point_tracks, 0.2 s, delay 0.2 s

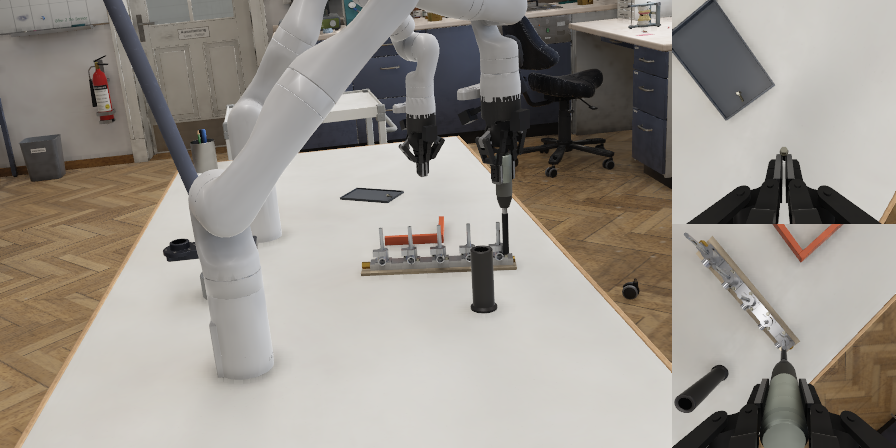R 325 -106 1552, 10 95 31, 74 -28 62, 32. L 226 -149 2082, 7 93 36, 91 -21 35, 3. Camera 623, -10 -94 -31
0: (499.9, 107.1, 1.515)
1: (494.0, 171.4, 1.536)
2: (510.2, 165.1, 1.568)
10: (420.0, 121.0, 2.038)
11: (425.4, 165.1, 2.086)
12: (417.9, 166.7, 2.078)

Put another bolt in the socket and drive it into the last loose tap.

0: (499.9, 106.6, 1.515)
1: (495.5, 170.4, 1.539)
2: (508.6, 165.2, 1.565)
10: (433.4, 119.0, 2.001)
11: (439.7, 163.0, 2.053)
12: (431.9, 163.6, 2.054)
